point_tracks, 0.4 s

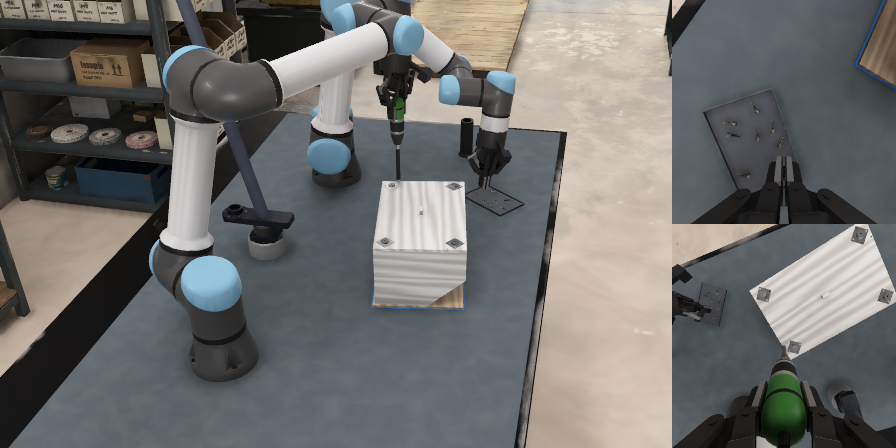R 146 -280 1910, 6 85 53, -60 45 -66, 35. L 410 -122 2184, -8 90 42, -95 6 -30, 2. Camera 1143, -6 -85 -53
0: (394.6, 59.2, 1.847)
1: (401.9, 102.7, 1.928)
2: (389.4, 110.9, 1.892)
10: (490.8, 137.5, 2.133)
11: (480.3, 179.0, 2.181)
12: (487.3, 178.7, 2.187)

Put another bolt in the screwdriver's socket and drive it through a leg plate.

0: (400.0, 49.7, 1.823)
1: (405.1, 94.7, 1.903)
2: (396.8, 101.7, 1.870)
10: (491.0, 126.1, 2.115)
11: (476.0, 169.0, 2.129)
12: (479.7, 169.6, 2.144)
